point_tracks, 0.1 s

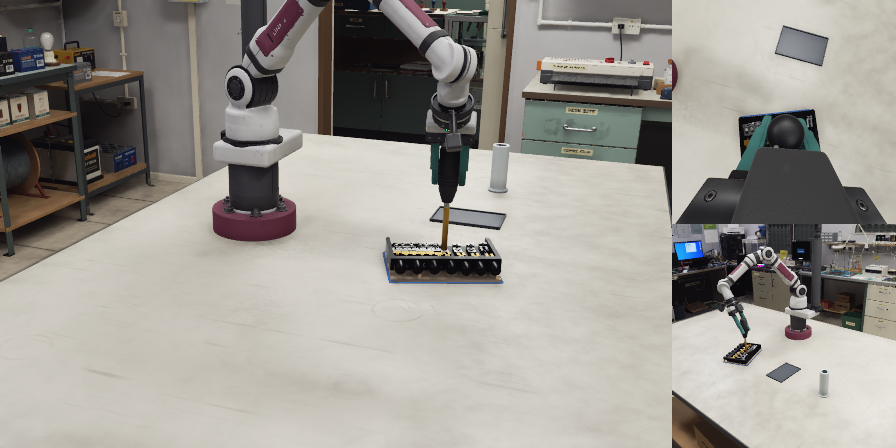R 201 -83 1376, 7 68 73, 99 7 -16, 36. Camera 532, 1 -94 -33
0: (450.2, 124.4, 1.289)
1: (431.8, 175.8, 1.381)
2: (463.6, 177.6, 1.372)

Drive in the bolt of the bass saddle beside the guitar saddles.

0: (449.9, 126.1, 1.291)
1: (441.7, 177.8, 1.380)
2: (453.1, 178.5, 1.376)
